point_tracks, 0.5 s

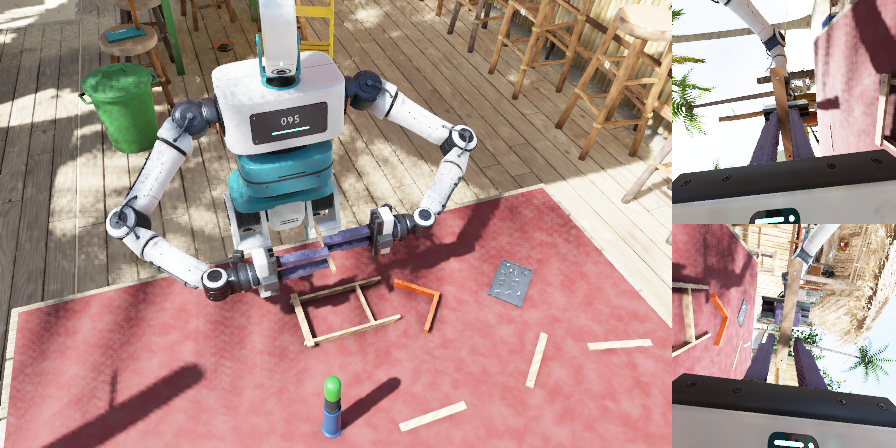R -30 83 1236, 95 -22 23, 1 -70 -72, 32. L -22 50 1268, -95 22 -23, -2 70 72, 17. Base. Camera 1186, 1 -69 -72
0: (274.3, 269.2, 1.209)
1: (322.7, 264.1, 1.255)
2: (322.7, 250.1, 1.218)
10: (371.4, 232.7, 1.295)
11: (326.2, 248.3, 1.281)
12: (326.3, 238.3, 1.254)
base: (0.000, 0.000, 0.000)

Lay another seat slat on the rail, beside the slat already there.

0: (274.3, 269.0, 1.208)
1: (322.7, 259.9, 1.243)
2: (322.7, 254.4, 1.229)
10: (371.3, 232.6, 1.296)
11: (326.2, 250.7, 1.288)
12: (326.3, 235.6, 1.248)
